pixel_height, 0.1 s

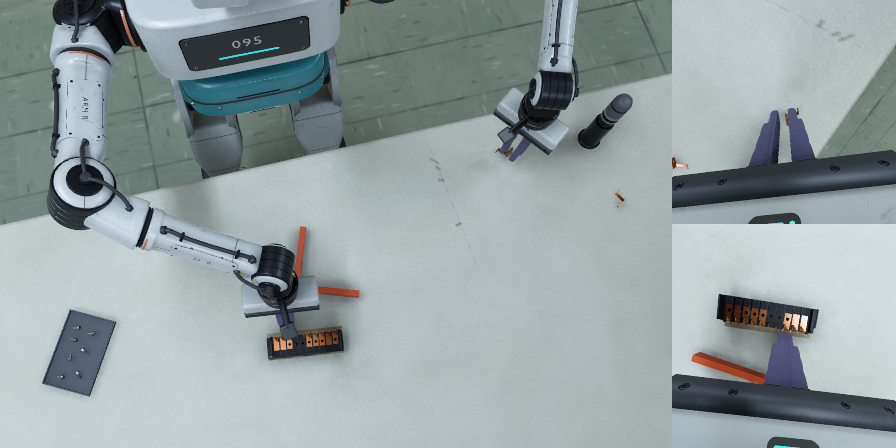R -84 1234 161, 3 98 -21, -99 0 -12, 0. L 368 1227 518, 0 100 0, -76 0 65, 14. Base. Camera 1278, 1 96 28, 100 -1 0

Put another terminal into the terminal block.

R286320051500500500500 L509150051500500500500 B500500500
